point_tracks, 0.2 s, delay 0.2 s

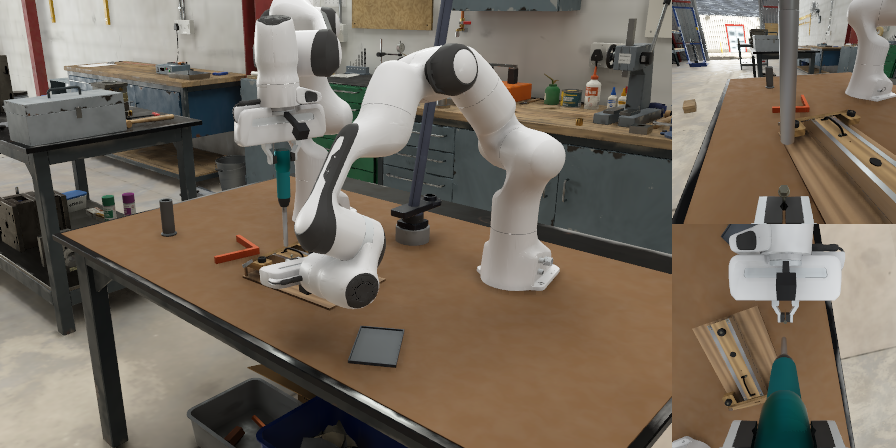R -115 -144 1410, 3 95 30, -86 18 -48, 34. L -92 85 1451, -50 -13 86, 86 -18 47, 2. Camera 686, -1 -95 -33
0: (278.0, 98.8, 1.374)
1: (292.6, 153.9, 1.423)
2: (269.9, 157.3, 1.397)
10: (319.3, 272.5, 1.348)
11: (297.6, 260.7, 1.456)
12: (288.7, 262.7, 1.446)

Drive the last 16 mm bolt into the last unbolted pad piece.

0: (277.9, 98.3, 1.373)
1: (285.5, 154.5, 1.413)
2: (277.0, 155.7, 1.404)
10: (319.2, 272.4, 1.348)
11: (297.2, 260.7, 1.456)
12: (288.9, 262.6, 1.446)
